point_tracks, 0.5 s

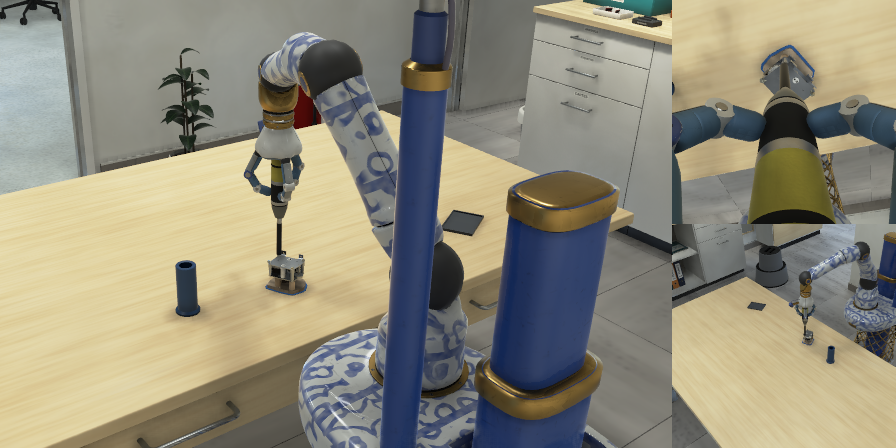R -113 -56 1701, -2 90 44, 99 7 -10, 29, tips 0 -21 132, 22 12 132, -18 10 132. Base. Camera 884, 3 -90 -43
0: (277.5, 137.8, 1.649)
1: (265.9, 193.9, 1.703)
2: (290.1, 195.6, 1.699)
3: (0.000, -0.021, 0.132)
4: (0.022, 0.012, 0.132)
5: (-0.018, 0.010, 0.132)
base: (0.000, 0.000, 0.000)

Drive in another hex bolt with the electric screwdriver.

0: (277.4, 137.9, 1.649)
1: (269.5, 194.3, 1.703)
2: (286.4, 195.5, 1.700)
3: (0.000, -0.006, 0.121)
4: (0.003, -0.002, 0.118)
5: (0.000, -0.002, 0.118)
